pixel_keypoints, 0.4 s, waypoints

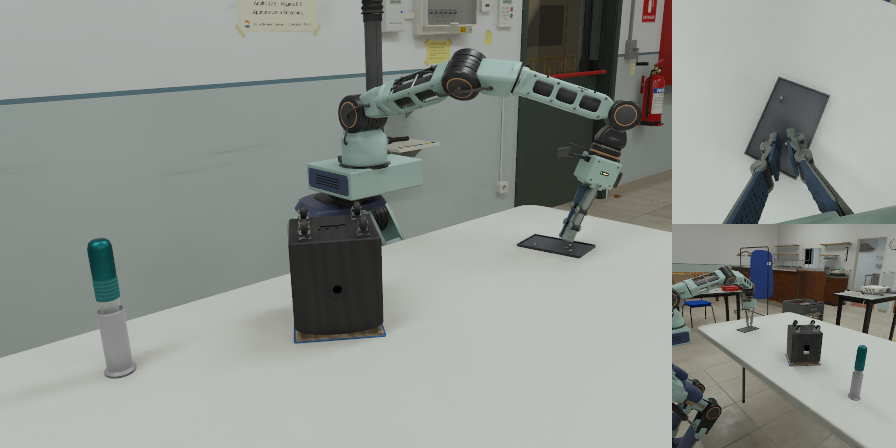R 538 18 1329, -30 91 27, 10 -26 96, 12. Base. Camera 1216, -5 -96 -28

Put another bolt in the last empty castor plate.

R752443502733519500728511505 B500500500
